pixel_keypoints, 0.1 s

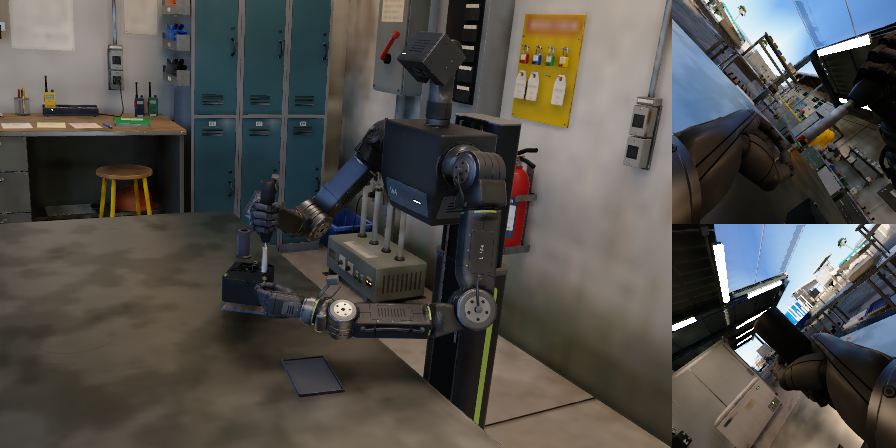R -112 -20 1396, 75 16 -64, -65 1 -76, 0, tips 30 54 86, 16 29 61, 4 27 61, -7 24 58, -18 23 57. L -167 137 1482, -61 -39 69, 77 -8 63, 0, tips 15 -34 90, 16 -44 91, 6 -38 53, -8 -36 47, -18 -35 43. Base. Camera 699, 6 -96 -28

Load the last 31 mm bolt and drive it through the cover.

R410471500451484500444484500t498509494i502509482m500509486r499511485l498511481 L457625502431585501421589498t501487493i504515488r500500500l500500500 B500500500
